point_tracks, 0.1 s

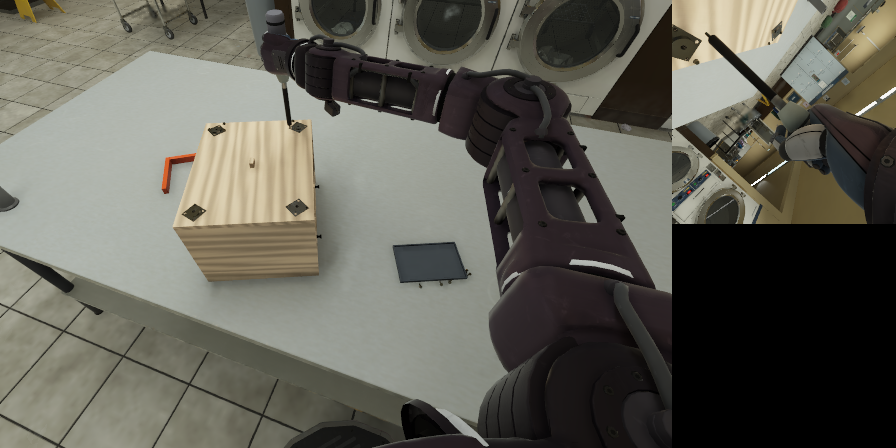R -93 -336 611, 8 -72 69, -99 4 15, 0, tips 30 53 86, 17 30 59, 5 29 59, -8 25 55, -18 25 54. Base. Head -26 51. Camera 620, 0 -62 -78
0: (273.6, 73.1, 0.529)
1: (291.8, 47.5, 0.610)
2: (281.8, 48.8, 0.613)
3: (0.030, 0.053, 0.086)
4: (0.017, 0.030, 0.059)
5: (0.005, 0.029, 0.059)
6: (-0.008, 0.025, 0.055)
7: (-0.018, 0.025, 0.054)
base: (0.000, 0.000, 0.000)
head: (-0.450, 0.897)

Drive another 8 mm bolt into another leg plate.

0: (277.8, 69.5, 0.541)
1: (295.1, 45.1, 0.622)
2: (285.3, 46.2, 0.625)
3: (0.028, 0.056, 0.085)
4: (0.017, 0.039, 0.046)
5: (0.005, 0.039, 0.051)
6: (-0.009, 0.035, 0.046)
7: (-0.018, 0.034, 0.040)
head: (-0.448, 0.897)
